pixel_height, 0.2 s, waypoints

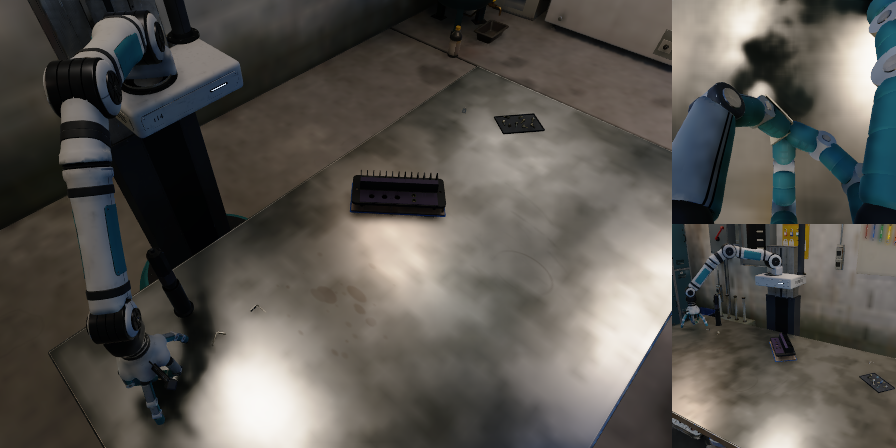R -399 955 375, 0 100 0, -100 0 6, 0, tips 0 -7 132, 89 -29 145, 5 6 132, -5 7 133, -89 -29 145. Base. Camera 973, -1 76 65, 100 1 0

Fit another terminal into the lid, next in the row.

R156373034500500500501t500503498i504499498m500497498r501497497l496499498 B500500500
